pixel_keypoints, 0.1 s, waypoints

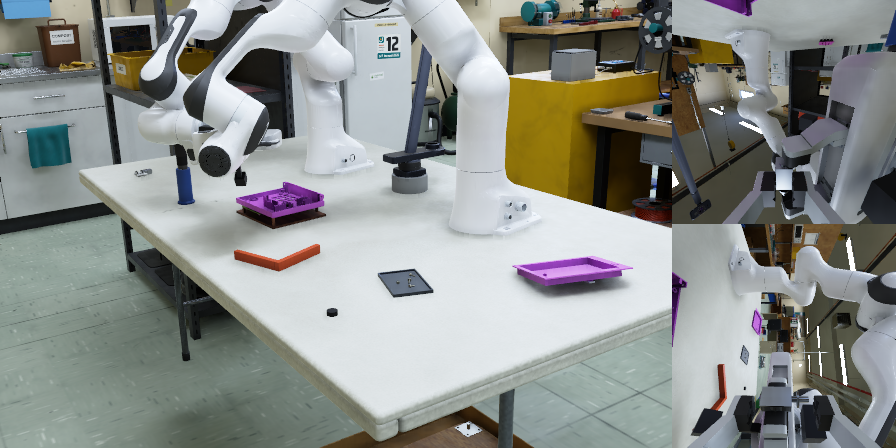R -232 -225 1788, 91 9 -40, -4 -95 -31, 49. L -222 -214 1774, 9 -31 95, -99 2 10, 13. Camera 555, -4 -95 -31

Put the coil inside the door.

R362357500405379499402341501 L396381500403366500411365500
